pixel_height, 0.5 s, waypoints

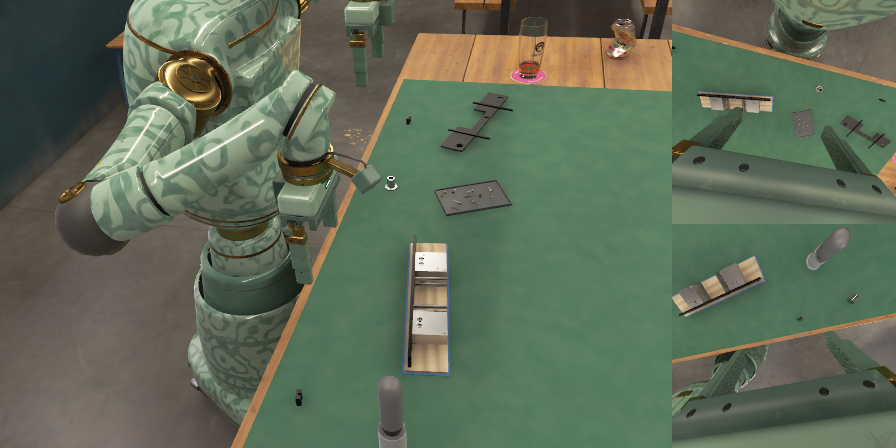R -73 559 663, 0 100 0, -27 0 -96, 110. L 19 477 1052, 0 100 0, 28 0 96, 110. Base. Camera 856, -5 62 78, 100 9 0

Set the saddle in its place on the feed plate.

R317244298 L383056385498497501500
